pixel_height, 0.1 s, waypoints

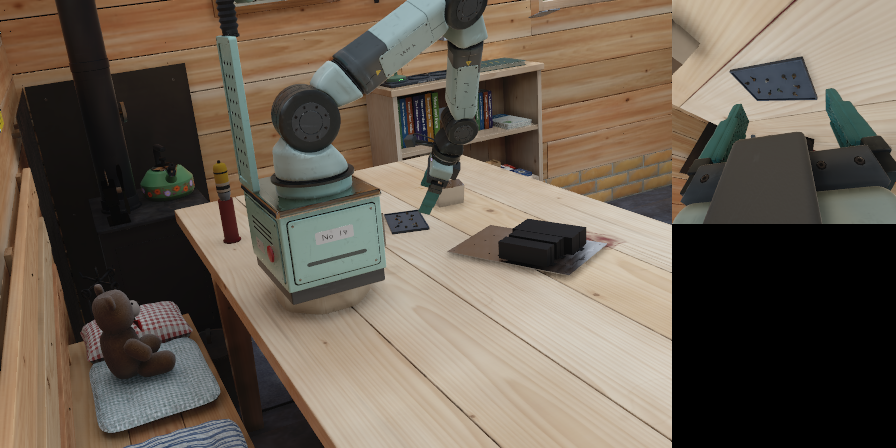R 164 532 1674, -34 85 40, -18 36 -92, 94. Camera 622, -4 33 94, 99 11 0

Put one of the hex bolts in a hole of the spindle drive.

R414190088464478471500
